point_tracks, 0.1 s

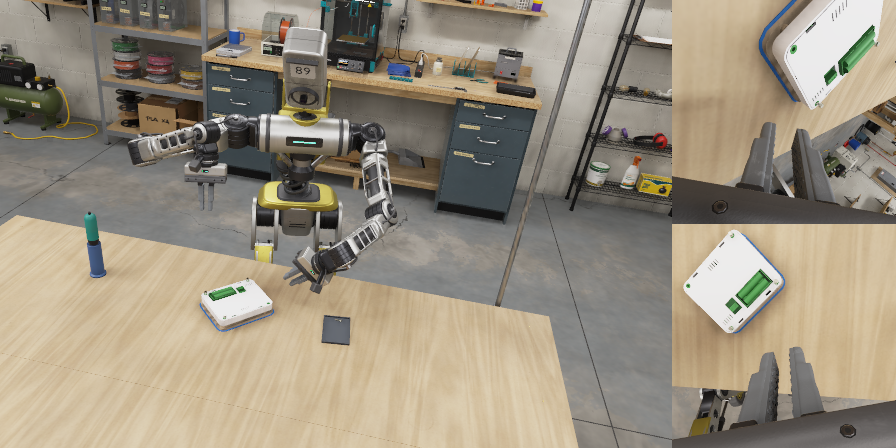R -369 -51 1574, -7 95 31, -99 -4 -11, 12. L -131 159 1606, -70 38 60, -64 -72 -29, 16. Base. Camera 1036, 9 -87 -49
0: (205.2, 163.5, 1.537)
1: (210.9, 205.2, 1.575)
2: (199.4, 204.7, 1.572)
10: (318.1, 264.0, 1.534)
11: (285.7, 273.5, 1.601)
12: (293.9, 282.1, 1.611)
base: (0.000, 0.000, 0.000)

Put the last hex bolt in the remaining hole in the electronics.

0: (205.2, 163.4, 1.537)
1: (210.9, 205.1, 1.576)
2: (199.4, 204.6, 1.572)
10: (324.5, 264.9, 1.526)
11: (294.6, 276.9, 1.599)
12: (302.4, 287.7, 1.599)
